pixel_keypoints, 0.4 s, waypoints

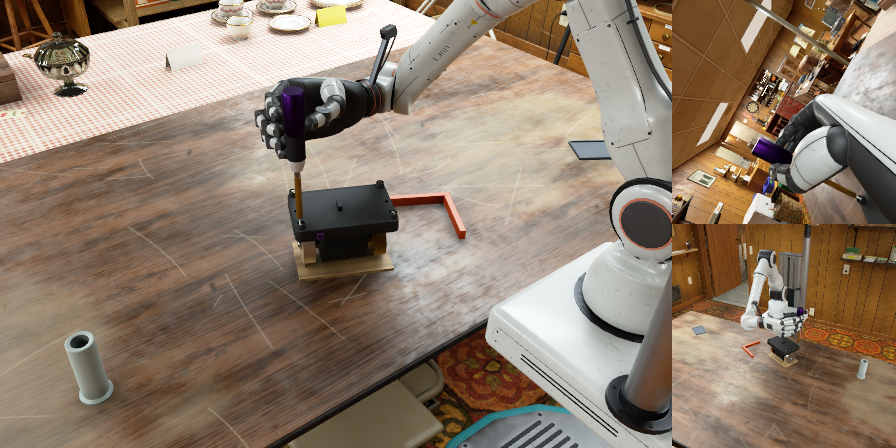R -64 -155 974, -17 47 -87, -99 -8 15, 27, tips 21 38 177, 30 87 178, 6 86 178, -17 85 172, -39 83 155. Camera 766, 0 -80 -60

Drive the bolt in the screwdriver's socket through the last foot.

R474312502468349503446347501t503536488i499479492m501488495r500497499l500500500
